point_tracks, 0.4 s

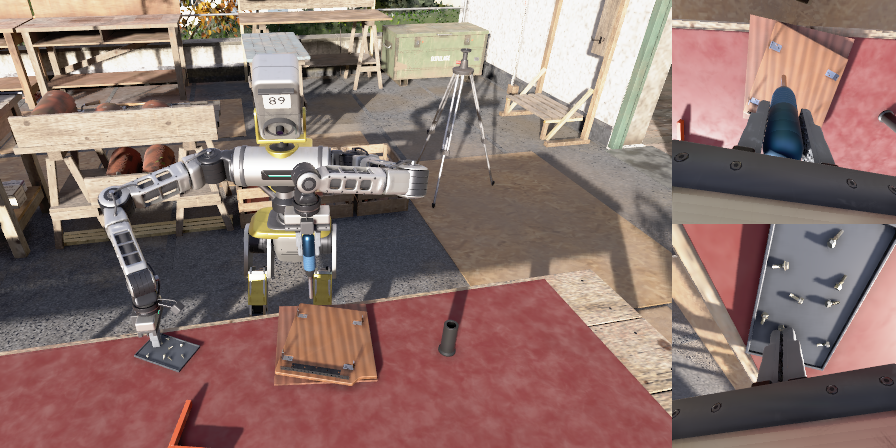R -501 328 1331, -1 84 54, 14 53 -84, 2. L -70 67 1237, 1 84 54, 100 -2 2, 32. Base. Camera 1005, 0 -85 -53
0: (147.2, 308.0, 1.267)
1: (156.5, 337.4, 1.340)
2: (155.1, 343.1, 1.322)
10: (306.2, 209.1, 1.172)
11: (318.1, 248.6, 1.237)
12: (297.9, 248.9, 1.236)
base: (0.000, 0.000, 0.000)

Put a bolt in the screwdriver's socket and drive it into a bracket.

0: (145.7, 303.9, 1.260)
1: (155.0, 333.7, 1.332)
2: (153.8, 339.0, 1.315)
10: (306.1, 208.8, 1.171)
11: (316.1, 248.3, 1.236)
12: (299.8, 248.6, 1.236)
